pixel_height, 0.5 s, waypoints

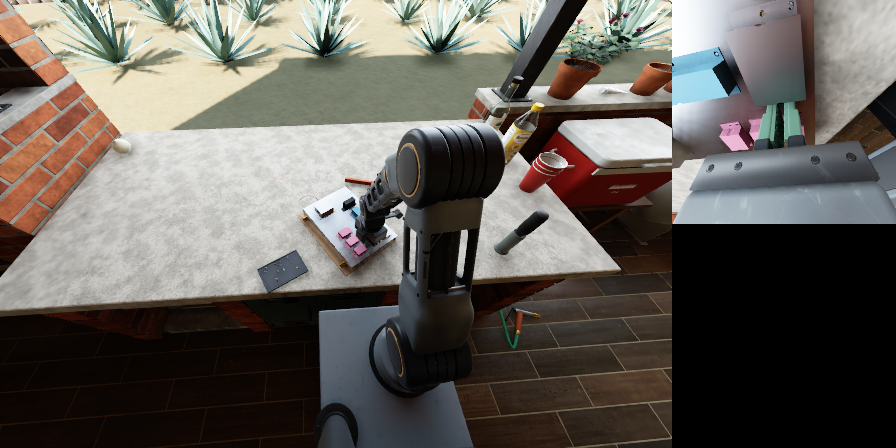R 112 658 406, 3 100 2, 59 -1 -81, 6. Base. Head -4 54. Camera 716, 0 81 59, 100 0 0

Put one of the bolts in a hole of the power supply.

R367241053500500500494 B500500500 E499500
